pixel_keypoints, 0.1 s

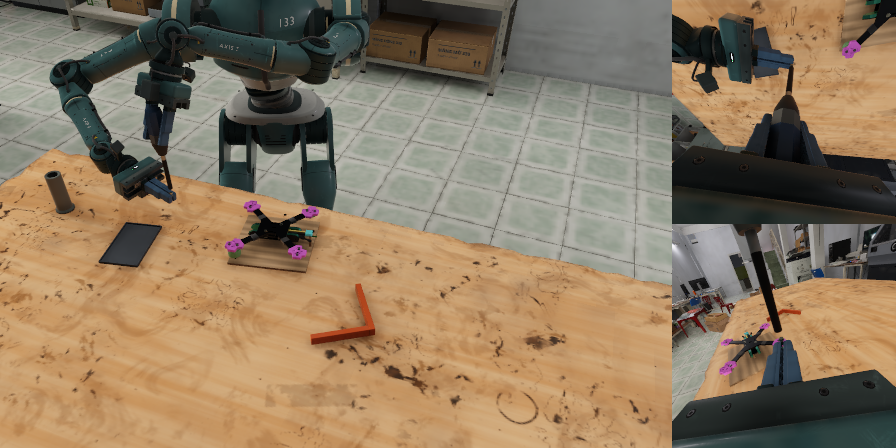R -381 -63 1280, 82 46 -33, -55 53 -65, 2. L -375 -182 1167, -25 92 29, 83 36 -43, 34. Base. Camera 905, 0 -77 -63

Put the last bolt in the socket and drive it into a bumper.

R298423500337455498332460501 L330282500323370506317366493 B500500500
